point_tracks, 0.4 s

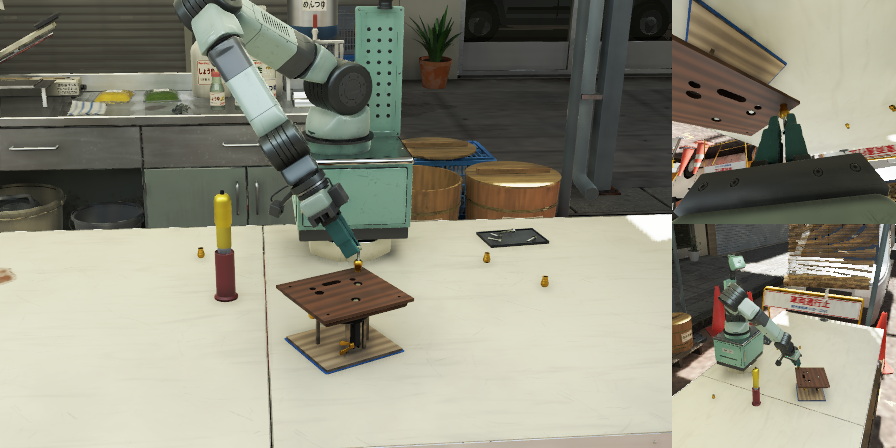R 27 44 1554, 54 83 15, 17 -28 94, 11. Camera 707, 1 -94 -33
0: (314.4, 192.4, 1.536)
1: (348.3, 249.3, 1.540)
2: (350.9, 244.2, 1.569)

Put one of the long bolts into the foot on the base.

0: (314.6, 196.6, 1.539)
1: (348.8, 252.5, 1.548)
2: (350.5, 249.1, 1.566)
